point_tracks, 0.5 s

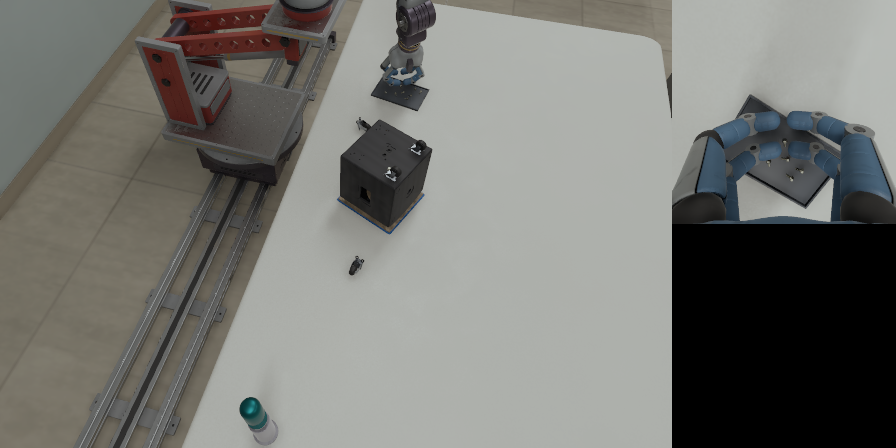R 190 -430 1446, -3 34 94, 99 -12 8, 6, tips 18 -11 131, 18 11 131, -18 12 130, -18 -11 131. Base. Camera 1001, 0 -54 -84
0: (405.8, 51.2, 1.333)
1: (394.6, 78.7, 1.445)
2: (403.2, 77.9, 1.447)
3: (0.018, -0.011, 0.131)
4: (0.018, 0.011, 0.131)
5: (-0.018, 0.012, 0.130)
6: (-0.018, -0.011, 0.131)
base: (0.000, 0.000, 0.000)

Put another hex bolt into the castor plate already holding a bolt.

0: (405.4, 52.5, 1.339)
1: (394.5, 80.0, 1.450)
2: (402.9, 79.2, 1.452)
3: (0.018, -0.010, 0.131)
5: (-0.018, 0.011, 0.130)
